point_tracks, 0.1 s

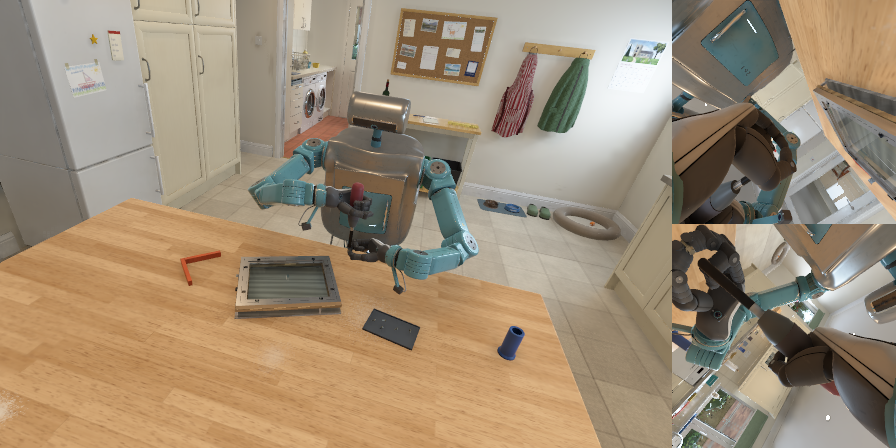R 101 -35 940, 79 38 -49, 61 -35 71, 0, tips 36 63 103, 20 35 71, 5 34 70. L 31 83 1053, -100 5 3, 0 48 -88, 0, tips 18 -39 106, 19 -52 108, 7 -44 70. Base. Camera 1501, 10 -87 -48
0: (337.2, 195.1, 0.998)
1: (370.1, 211.3, 0.933)
2: (374.1, 208.9, 0.947)
3: (0.036, 0.063, 0.103)
4: (0.020, 0.035, 0.071)
5: (0.005, 0.034, 0.070)
10: (384.9, 248.4, 1.049)
11: (345.3, 252.0, 1.044)
12: (345.2, 248.4, 1.062)
13: (0.018, -0.039, 0.106)
14: (0.019, -0.052, 0.108)
15: (0.007, -0.044, 0.070)
base: (0.000, 0.000, 0.000)

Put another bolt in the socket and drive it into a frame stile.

0: (337.3, 194.6, 0.998)
1: (370.2, 211.1, 0.932)
2: (374.1, 208.7, 0.947)
3: (0.034, 0.065, 0.102)
4: (0.022, 0.047, 0.057)
5: (0.005, 0.044, 0.059)
13: (0.018, -0.040, 0.106)
14: (0.019, -0.051, 0.107)
